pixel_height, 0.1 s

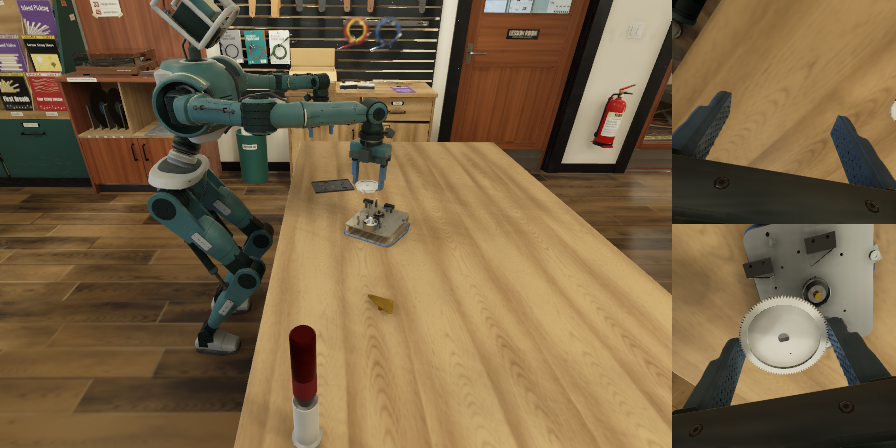R 99 459 1043, -2 100 1, 86 2 -50, 72. L -58 482 1613, 0 100 0, 86 0 51, 87. Base. Camera 605, 1 50 87, 100 -1 0

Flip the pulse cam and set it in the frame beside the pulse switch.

R376191121499500499490 L320132123 B500500500
